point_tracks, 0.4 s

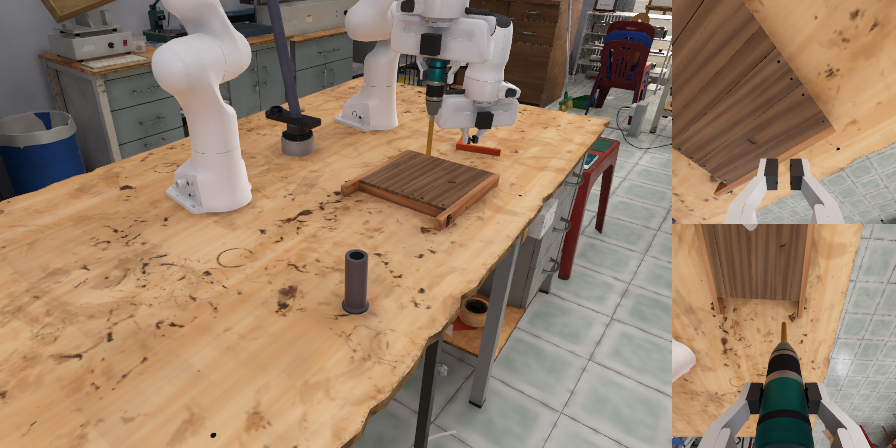R 200 -295 976, -1 87 49, 80 30 -51, 35. L 339 -213 1233, -4 84 54, 98 -8 20, 10. Camera 560, 0 -87 -50
0: (442.8, 8.2, 0.917)
1: (423.4, 72.0, 0.991)
2: (448.9, 76.0, 0.962)
10: (480.2, 90.2, 1.168)
11: (476.0, 137.3, 1.236)
12: (465.0, 137.9, 1.230)

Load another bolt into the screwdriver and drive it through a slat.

0: (442.9, 7.6, 0.916)
1: (431.4, 72.7, 0.981)
2: (440.7, 74.2, 0.971)
10: (472.5, 93.0, 1.159)
11: (471.4, 142.3, 1.214)
12: (459.3, 140.3, 1.225)
